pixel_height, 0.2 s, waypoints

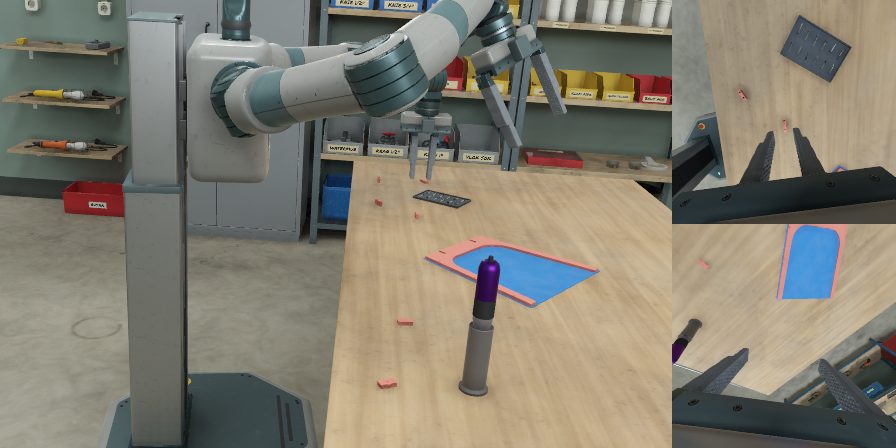R 377 243 1314, 49 87 -8, 70 -34 62, 128. L 260 510 1930, -1 100 0, 100 1 5, 34. Base. Camera 632, 2 33 94, 100 -6 0

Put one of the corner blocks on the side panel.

R535123389 L419177112 B500500500
